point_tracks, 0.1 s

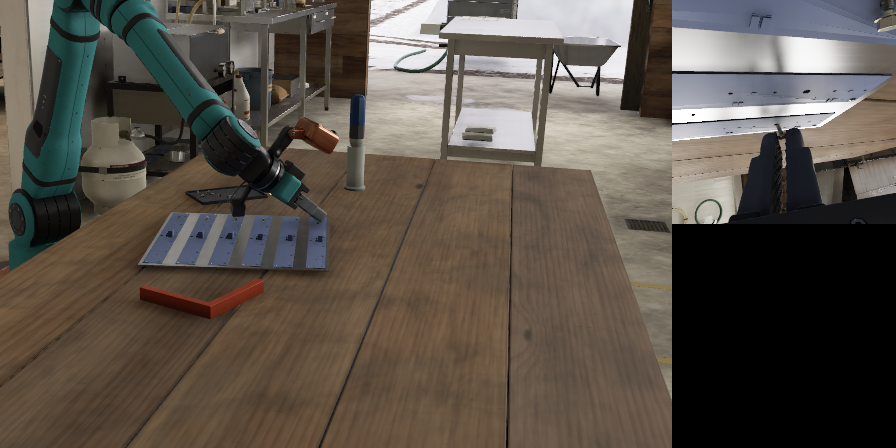R -35 -20 1720, 67 52 52, -45 -27 85, 5. Base. Camera 502, 3 -96 -29
0: (271.5, 177.6, 1.657)
1: (319.3, 214.2, 1.709)
2: (313.5, 210.7, 1.731)
base: (0.000, 0.000, 0.000)

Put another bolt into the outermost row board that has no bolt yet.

0: (271.9, 178.7, 1.658)
1: (318.9, 215.0, 1.713)
2: (314.3, 212.2, 1.730)
